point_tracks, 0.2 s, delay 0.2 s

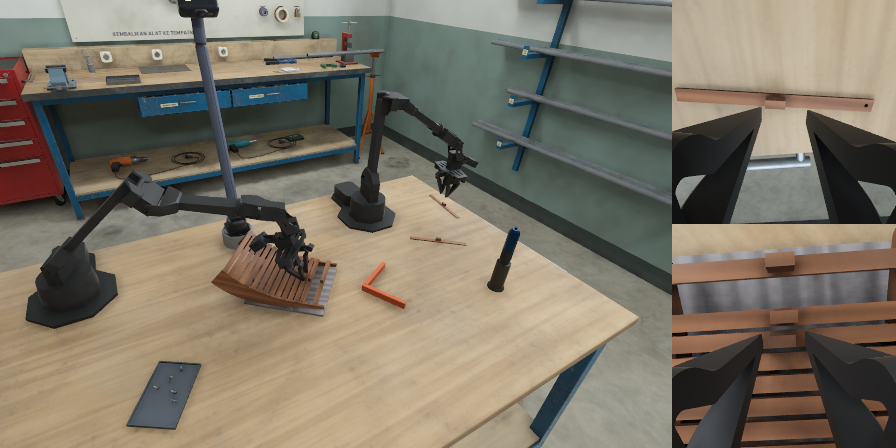R -94 139 1067, 25 84 48, -19 53 -83, 30. L 426 -122 1494, -4 84 55, -37 -52 77, 32. Camera 751, 4 -84 -54
0: (288.3, 237.5, 1.010)
1: (303.7, 267.3, 1.088)
2: (299.1, 278.6, 1.047)
10: (449.9, 163.5, 1.428)
11: (440.0, 188.8, 1.513)
12: (447.7, 194.8, 1.474)

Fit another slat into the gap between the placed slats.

0: (288.3, 227.2, 0.992)
1: (304.8, 257.5, 1.072)
2: (299.7, 269.8, 1.027)
